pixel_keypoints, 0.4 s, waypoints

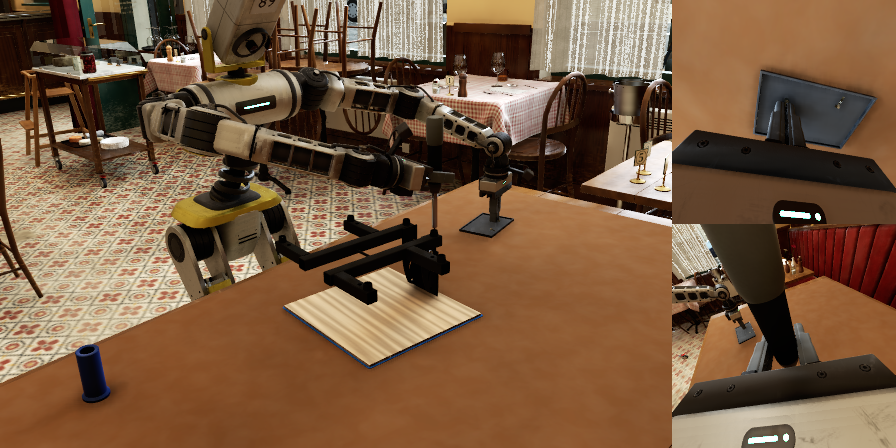R 216 -98 1332, 85 3 53, 50 29 -82, 29. L 445 -19 1841, 5 93 37, -60 32 -73, 2. Base. Camera 690, -4 -93 -37

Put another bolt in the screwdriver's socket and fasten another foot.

R557418499601423491607427508 L658427500656489502658487498 B500500500
